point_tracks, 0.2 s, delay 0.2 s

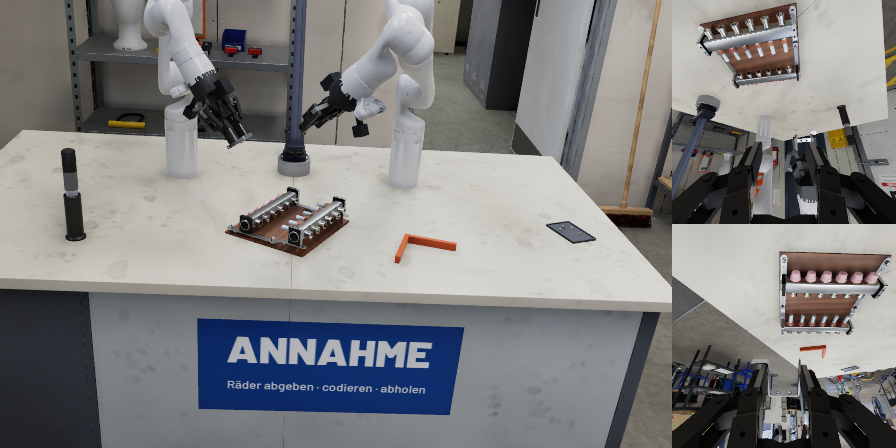R -238 -214 1702, 51 86 10, 44 -36 82, 35. L -49 -226 1615, -61 42 67, -61 29 -74, 49. Camera 1566, 7 -90 -42
0: (206.6, 86.9, 1.690)
1: (226.8, 134.9, 1.680)
2: (239.9, 128.8, 1.725)
10: (346.5, 92.1, 1.535)
11: (303.2, 124.4, 1.590)
12: (322.7, 118.5, 1.641)

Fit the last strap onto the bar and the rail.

0: (244.3, 82.1, 1.686)
1: (267.8, 127.1, 1.673)
2: (273.4, 125.2, 1.689)
10: (346.6, 92.0, 1.535)
11: (303.2, 124.3, 1.590)
12: (322.7, 118.5, 1.641)
